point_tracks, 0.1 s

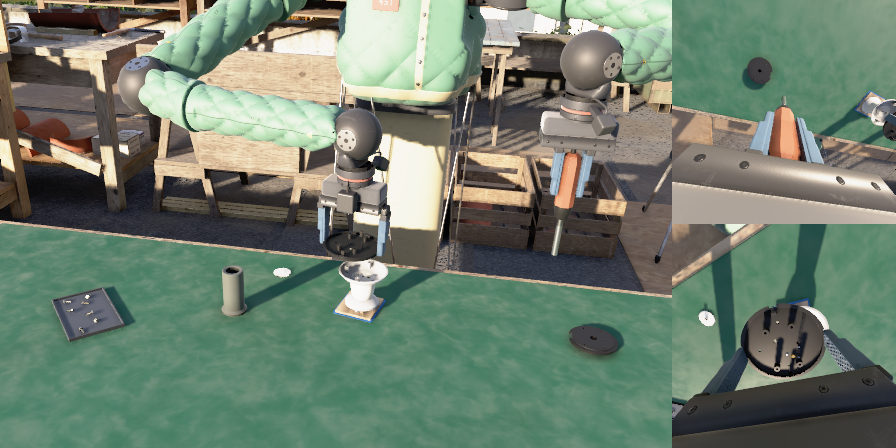R 30 34 1201, -3 90 43, 92 19 -35, 104. L 382 -60 1069, -2 91 42, -98 -10 16, 29. Base. Camera 668, 3 -91 -42
0: (353.9, 181.1, 1.150)
1: (321.1, 234.7, 1.222)
2: (382.7, 248.0, 1.180)
10: (579.5, 115.9, 1.018)
11: (550.9, 185.3, 1.073)
12: (581.4, 188.0, 1.065)
base: (0.000, 0.000, 0.000)

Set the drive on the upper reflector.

0: (363.4, 188.8, 1.141)
1: (332.6, 243.5, 1.211)
2: (390.4, 255.3, 1.171)
10: (579.4, 115.2, 1.018)
11: (559.8, 185.5, 1.070)
12: (572.3, 186.6, 1.067)
